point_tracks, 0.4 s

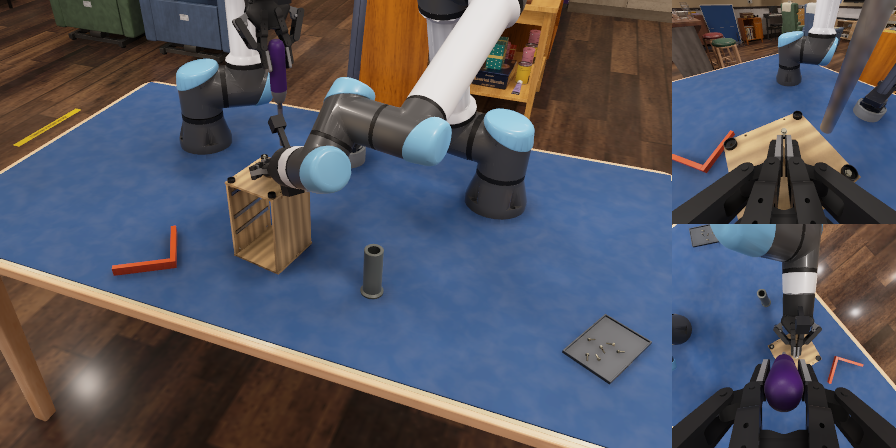R -109 -308 1094, 17 94 31, -88 28 -38, 31. L -134 -120 1201, -43 -13 89, 88 -28 38, 2. Camera 845, 0 -81 -59
0: (262.0, -13.7, 1.057)
1: (288.3, 53.0, 1.104)
2: (262.5, 58.0, 1.084)
10: (290.2, 166.0, 1.093)
11: (273.6, 162.3, 1.205)
12: (263.5, 164.9, 1.196)

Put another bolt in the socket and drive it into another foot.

0: (242.1, -12.4, 1.053)
1: (267.6, 54.6, 1.100)
2: (247.0, 59.0, 1.082)
10: (290.3, 166.0, 1.093)
11: (273.4, 162.4, 1.205)
12: (263.6, 164.9, 1.196)
